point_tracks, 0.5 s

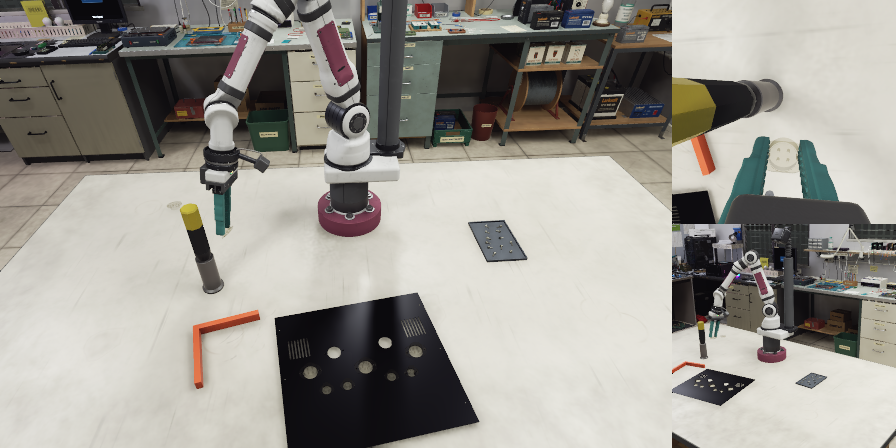R -244 4 880, -11 88 47, 11 -46 88, 23. Camera 675, -3 -78 -62
0: (221.2, 173.1, 0.823)
1: (218.6, 229.6, 0.860)
2: (225.6, 220.3, 0.899)

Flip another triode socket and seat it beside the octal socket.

0: (260.0, 188.7, 0.789)
1: (253.6, 246.1, 0.824)
2: (249.8, 241.8, 0.839)
